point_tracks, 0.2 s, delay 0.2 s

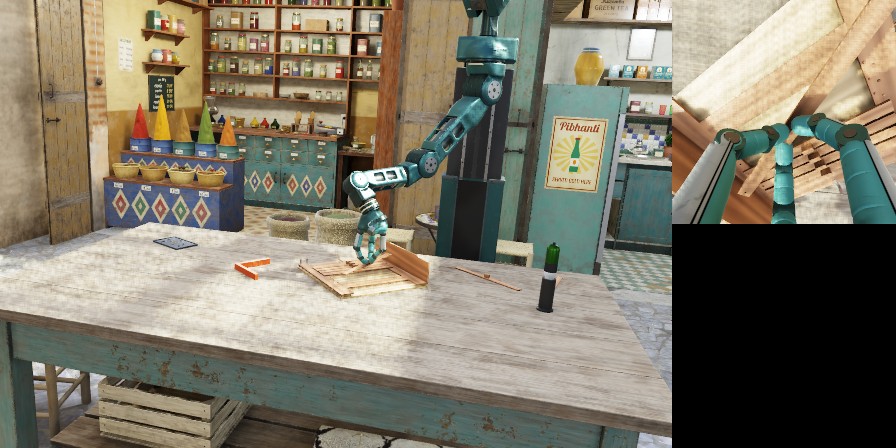R 108 111 1814, -5 96 28, -81 -20 55, 8, tips 0 -3 150, 15 9 151, -14 8 152. Base. Camera 605, 5 -97 -23
0: (371.7, 221.7, 1.781)
1: (373.0, 259.3, 1.806)
2: (365.6, 257.2, 1.822)
3: (0.000, -0.003, 0.150)
4: (0.015, 0.009, 0.151)
5: (-0.014, 0.008, 0.152)
base: (0.000, 0.000, 0.000)

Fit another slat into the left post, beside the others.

0: (366.5, 224.0, 1.821)
1: (366.0, 260.9, 1.843)
2: (362.3, 259.1, 1.859)
3: (0.000, -0.002, 0.149)
4: (0.000, 0.005, 0.144)
5: (0.001, 0.004, 0.145)
